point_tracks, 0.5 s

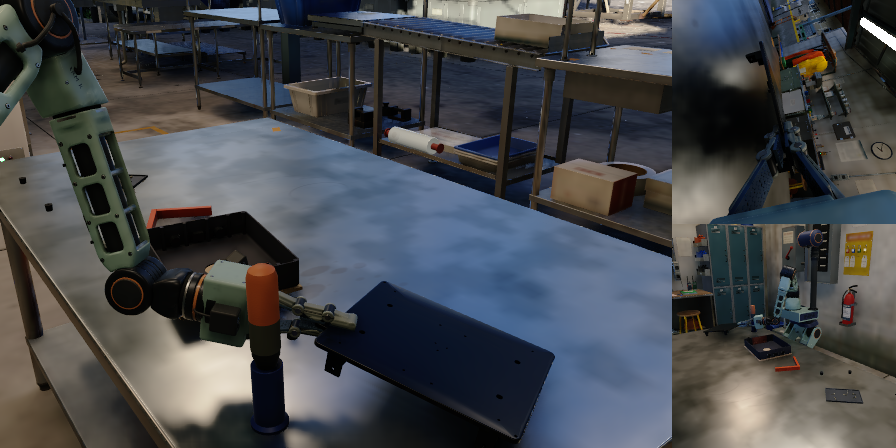R 7 134 843, 98 19 -6, 15 -91 -39, 4. Base. Camera 532, -1 -92 -38
0: (251.9, 306.9, 0.850)
1: (338.8, 332.4, 0.847)
2: (341.6, 316.9, 0.838)
base: (0.000, 0.000, 0.000)

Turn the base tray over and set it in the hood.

0: (251.0, 298.6, 0.845)
1: (339.2, 320.7, 0.840)
2: (341.1, 307.5, 0.832)
